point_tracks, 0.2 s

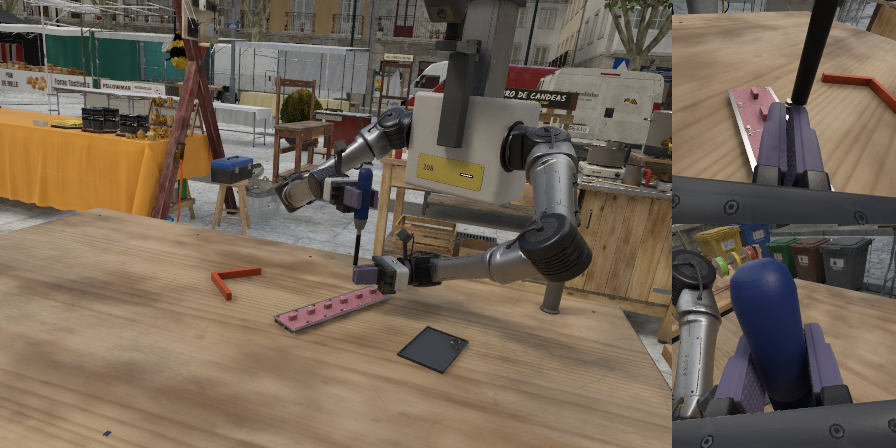R 62 -55 1023, 49 28 -82, -87 6 -50, 31. L 53 116 1080, -94 2 -34, -33 -30 90, 3. Base. Camera 501, 9 -96 -28
0: (336.3, 185.8, 1.122)
1: (373.7, 197.2, 1.036)
2: (353.8, 198.1, 1.010)
10: (404.9, 271.2, 1.121)
11: (356.2, 272.0, 1.090)
12: (360.0, 275.9, 1.069)
base: (0.000, 0.000, 0.000)

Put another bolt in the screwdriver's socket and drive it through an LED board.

0: (336.6, 184.2, 1.120)
1: (368.1, 195.8, 1.026)
2: (360.3, 196.1, 1.016)
10: (405.1, 271.5, 1.121)
11: (356.2, 272.2, 1.091)
12: (360.4, 276.6, 1.068)
